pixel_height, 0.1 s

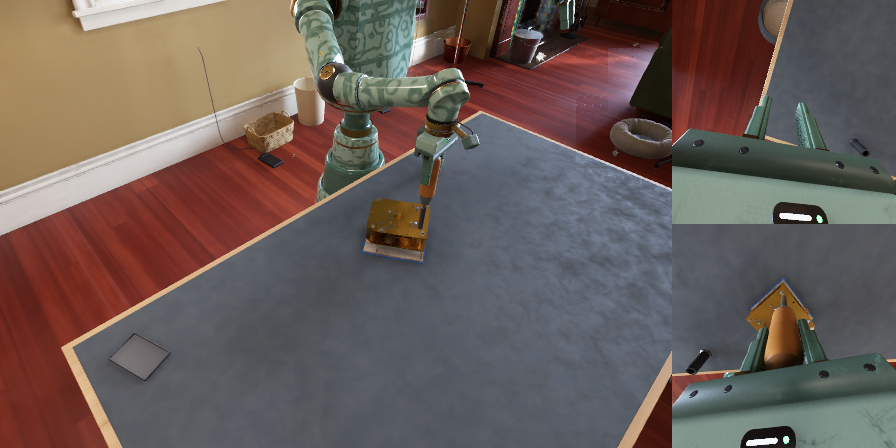R 224 583 806, 0 100 0, -64 0 -77, 37. L 730 424 1401, 31 94 -13, -66 12 -74, 33. Base. Camera 866, 0 68 74, 100 0 0

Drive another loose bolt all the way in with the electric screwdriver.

R431176280500500500490 L566022442 B500500500
